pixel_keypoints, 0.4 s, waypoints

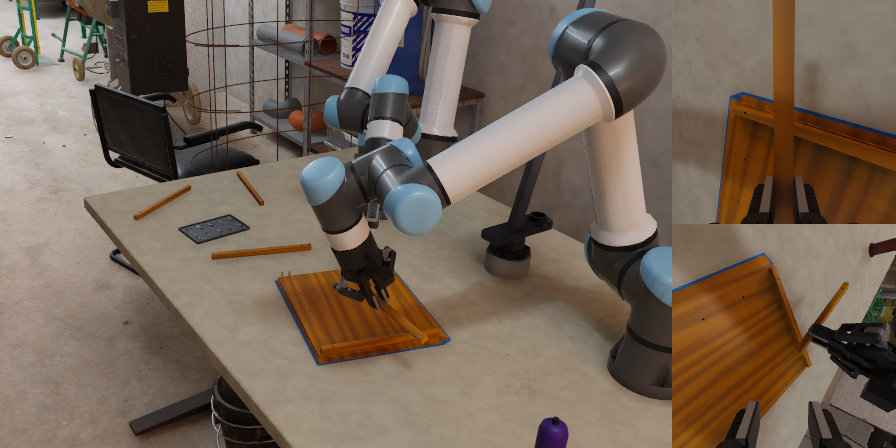R 75 -21 1449, -14 95 -28, -10 -30 -95, 36. L 74 130 1333, 35 73 58, -79 56 -24, 12. Camera 1547, 4 -90 -43

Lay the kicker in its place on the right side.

R555409505547498503546482500 L505524509522587520528574519
